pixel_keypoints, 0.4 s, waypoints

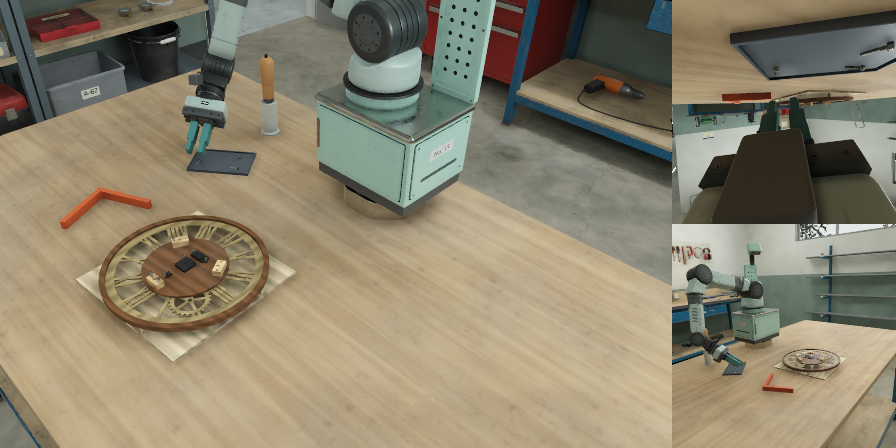R -328 -176 1413, -18 94 -30, 98 18 -3, 18. Camera 791, 2 -79 -62

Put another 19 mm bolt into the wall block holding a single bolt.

R378319520354381523368385518
